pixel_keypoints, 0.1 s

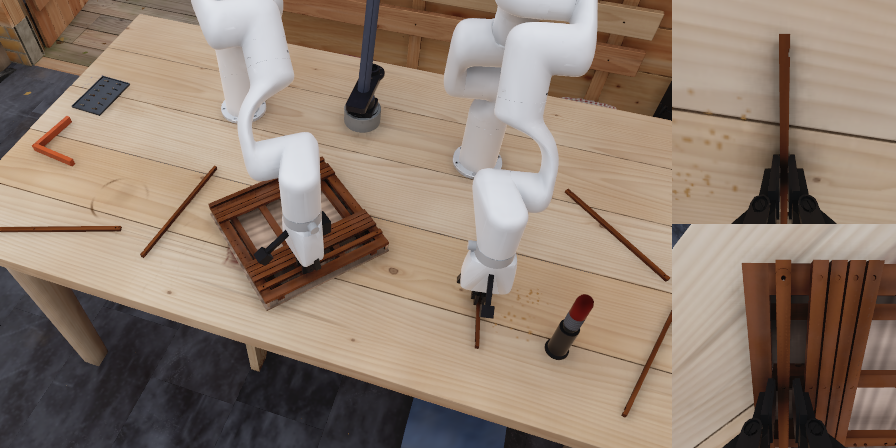R -65 78 1290, 0 61 79, -51 -68 53, 17. L 307 148 1274, 1 62 78, -99 -13 12, 7. Camera 1122, -1 -62 -78

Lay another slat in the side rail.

R465492488473555488464532491 L653545489637594489647596489
